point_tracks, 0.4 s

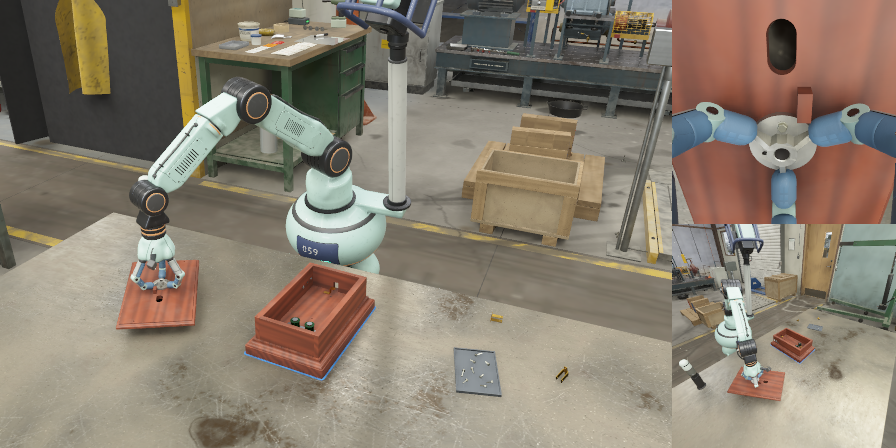R -456 160 1572, -1 89 46, -93 -18 32, 39, tips 0 -28 132, 23 13 131, -24 14 131. Base. Camera 907, 2 -89 -45
0: (154.7, 244.0, 1.518)
1: (169.9, 286.5, 1.563)
2: (151.0, 281.8, 1.582)
3: (0.000, -0.028, 0.132)
4: (0.023, 0.013, 0.131)
5: (-0.024, 0.014, 0.131)
base: (0.000, 0.000, 0.000)

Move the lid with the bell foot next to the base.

0: (180.2, 244.4, 1.520)
1: (191.2, 287.2, 1.564)
2: (178.9, 282.1, 1.584)
3: (0.000, -0.016, 0.126)
4: (0.008, 0.004, 0.121)
5: (-0.008, 0.005, 0.121)
